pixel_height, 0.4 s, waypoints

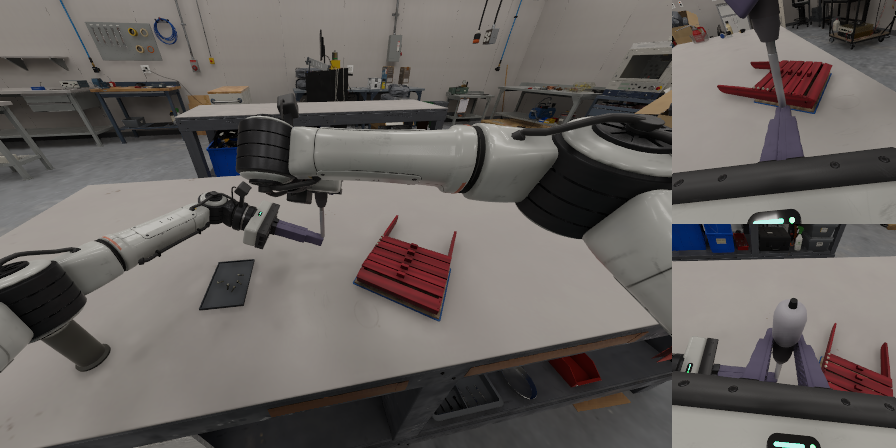R -31 221 455, 17 56 81, 98 0 -20, 29. L -45 359 444, 94 34 -3, -3 0 -100, 0. Base. Camera 447, 0 57 82, 100 0 0

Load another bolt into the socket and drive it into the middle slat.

R321187226500500501490 L317238089500500500500 B500500500
